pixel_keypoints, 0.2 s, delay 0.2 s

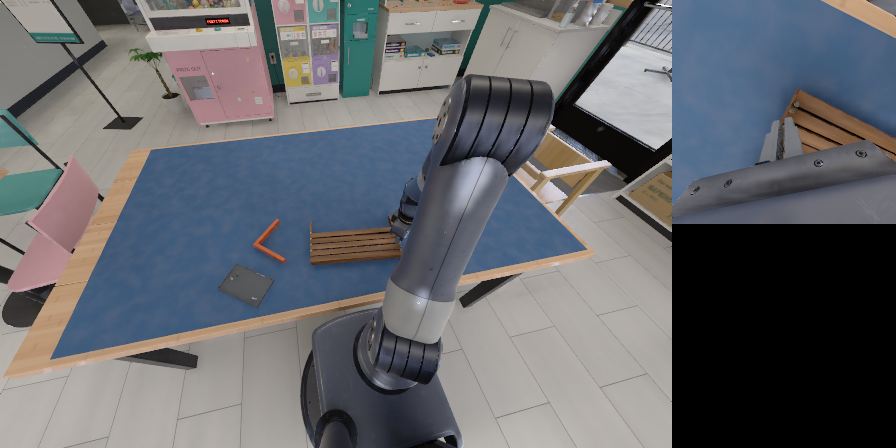R 218 52 769, 0 60 80, -66 60 -45, 6. Base. Camera 687, 0 -60 -80

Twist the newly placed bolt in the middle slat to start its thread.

R571488497563518494561523500 B500500500
